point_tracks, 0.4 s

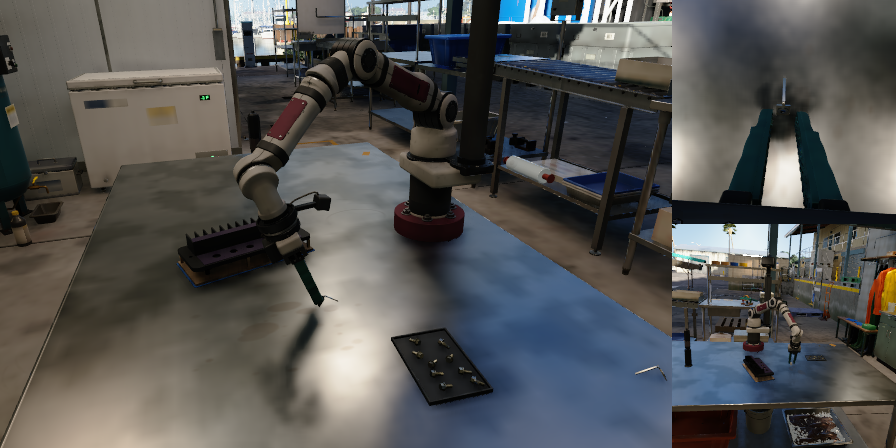R -39 124 850, 35 81 46, 28 38 -88, 21. Camera 480, -2 -92 -40
0: (286.7, 238.6, 0.794)
1: (310.7, 285.9, 0.868)
2: (316.2, 297.5, 0.831)

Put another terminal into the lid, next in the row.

0: (286.9, 240.3, 0.795)
1: (310.8, 287.3, 0.869)
2: (316.3, 299.0, 0.832)
